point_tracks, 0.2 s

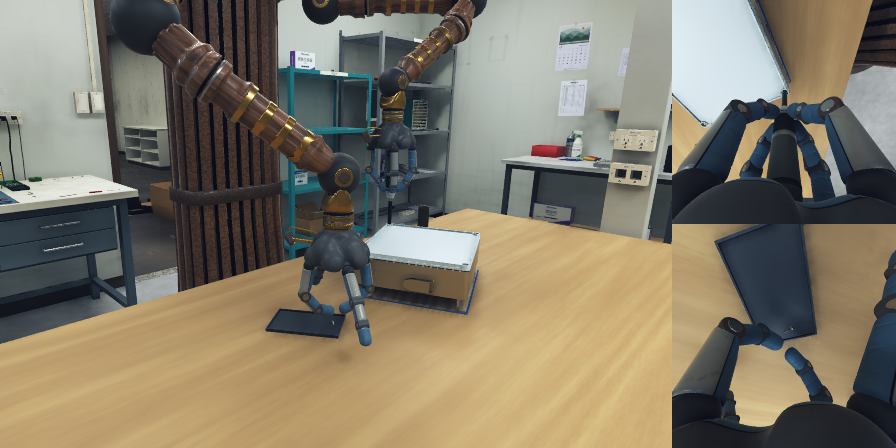R 1 181 924, -2 97 25, 94 -7 33, 11, tips 0 -15 163, 146 0 158, 0 15 162, -146 0 157. L 156 -107 1302, 0 97 25, -100 1 -1, 22, tips 0 20 177, 19 -3 177, -4 -22 177, -22 3 178. Base. Camera 1198, 1 -97 -25
0: (336.6, 256.0, 0.895)
1: (328.5, 313.4, 0.919)
2: (342.7, 311.3, 0.929)
3: (0.000, -0.015, 0.163)
4: (0.146, 0.000, 0.158)
5: (0.000, 0.015, 0.162)
6: (-0.146, 0.000, 0.157)
10: (390.8, 142.9, 1.272)
11: (382.3, 185.5, 1.302)
12: (397.1, 185.4, 1.302)
13: (0.000, 0.020, 0.177)
14: (0.019, -0.003, 0.177)
15: (-0.004, -0.022, 0.177)
16: (-0.022, 0.003, 0.178)
base: (0.000, 0.000, 0.000)

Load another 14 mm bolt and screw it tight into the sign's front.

0: (336.7, 256.0, 0.895)
1: (328.5, 313.3, 0.919)
2: (342.6, 311.3, 0.929)
4: (0.145, 0.000, 0.158)
6: (-0.145, 0.000, 0.157)
10: (390.6, 145.3, 1.274)
11: (384.6, 187.8, 1.303)
12: (394.2, 187.7, 1.304)
13: (0.001, -0.003, 0.163)
14: (-0.014, 0.000, 0.152)
15: (-0.001, 0.012, 0.153)
16: (0.013, 0.002, 0.154)
